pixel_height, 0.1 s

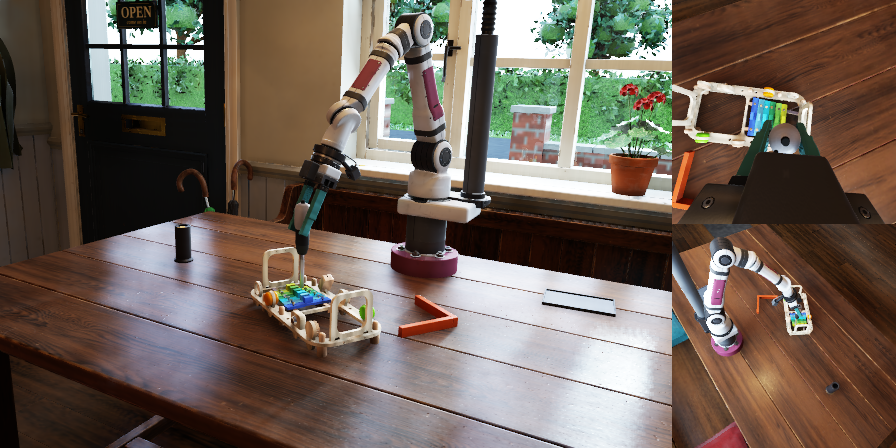R -66 305 1170, -35 91 -24, -55 1 84, 35. Camera 471, 1 24 97, 100 -3 0

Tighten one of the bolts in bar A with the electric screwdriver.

R298228163500500500490
